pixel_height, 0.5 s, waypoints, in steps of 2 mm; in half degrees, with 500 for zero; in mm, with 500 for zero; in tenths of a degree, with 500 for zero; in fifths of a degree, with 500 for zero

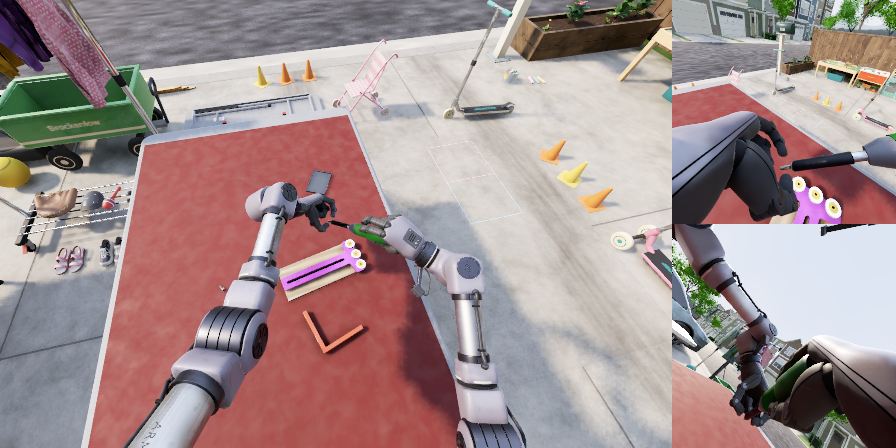R 79 609 357, -67 52 53, -49 -84 21, 23, tips 16 26 124, 22 64 125, 5 64 125, -12 43 56, -28 40 51. L -16 697 442, 58 77 -26, -30 -9 -95, 12, tips 15 -27 109, 23 -65 110, 5 -43 74, -11 -40 66, -27 -38 59. Base. Head 0 58. Camera 1627, 0 85 53, 100 0 0

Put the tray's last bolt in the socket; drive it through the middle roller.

R369231512500500500485t503530489i499483494m500486494r500500500l500499501 L326218471500500500501t500500500i500500500m500500500r500499499l500500499 E501500
